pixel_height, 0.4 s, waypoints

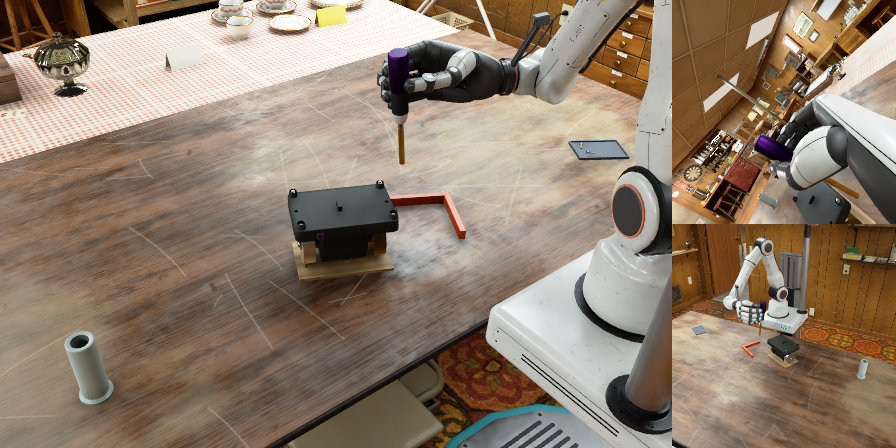R 110 458 1015, -70 -3 -71, -71 -4 70, 28, tips 22 44 176, 29 93 177, 6 92 177, -18 90 173, -39 92 155. Camera 766, 0 60 80, 100 0 0

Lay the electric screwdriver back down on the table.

R439100234540517465485t503531489i499480494m501490496r500496498l500500500
